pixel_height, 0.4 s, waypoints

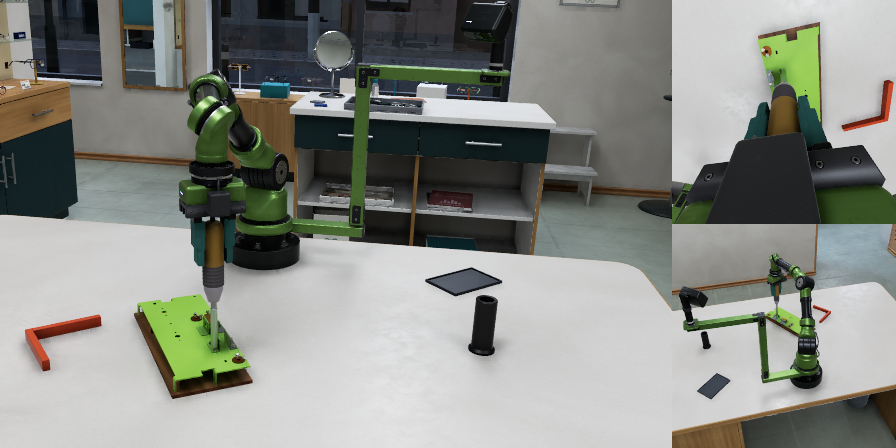R -182 410 1086, 0 100 0, -91 0 -42, 35. Camera 612, 1 31 95, 100 -4 0

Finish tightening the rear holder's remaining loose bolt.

R212248212500500500465
